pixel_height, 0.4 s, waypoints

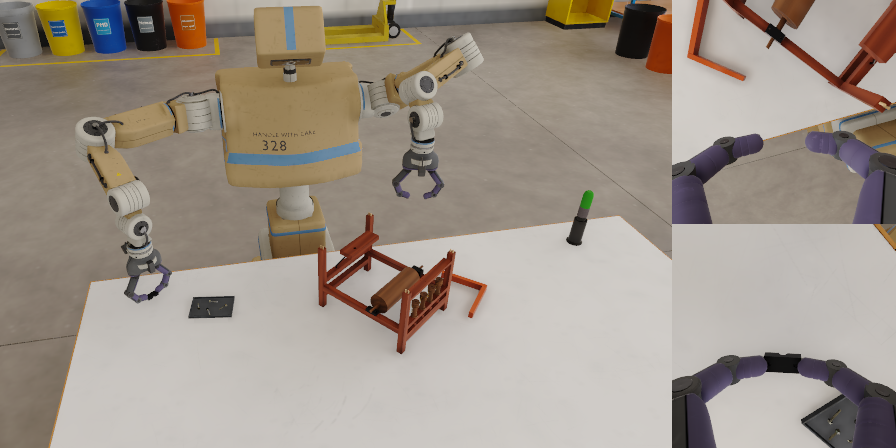R -489 973 1081, 1 100 0, 66 0 75, 25, tips 0 -22 130, 0 19 131. L 222 758 1237, 0 100 0, -100 0 6, 35, tips 0 26 130, 0 -25 131. Base. Camera 1006, 0 56 83, 100 -1 0

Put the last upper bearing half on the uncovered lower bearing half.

R172278103498448500486t500511495i500484492 L416197248500500500501t500500500i500501500
